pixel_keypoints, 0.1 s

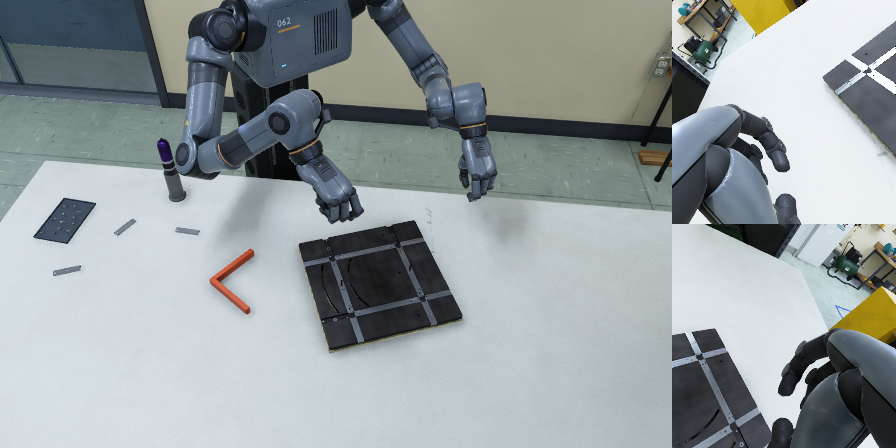R 1 -19 1134, 1 68 73, 71 51 -49, 10, tips 17 28 107, 26 65 109, 6 44 75, -13 40 67. L 323 -77 1373, 0 69 73, -30 -69 66, 10, tips 17 -28 108, 26 -65 109, 6 -44 75, -13 -40 67. Base. Camera 1087, 0 -69 -73

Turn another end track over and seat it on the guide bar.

R507415503502478501511487504t500500500m500500500r500500500 L643390506630439507638454504t500501500i500500499m500500500r500500499 B500500454
